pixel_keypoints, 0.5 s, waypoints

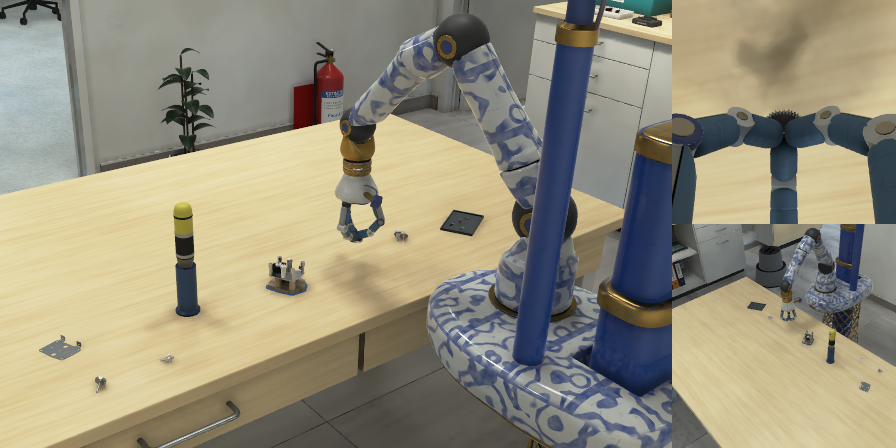R 42 29 1839, -1 92 39, -100 -4 7, 3, tips 0 -10 133, 9 5 133, -8 5 133. Base. Camera 884, 3 -90 -43

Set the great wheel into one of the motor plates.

R462452455467531459459533455t500509493i487492489m512493490
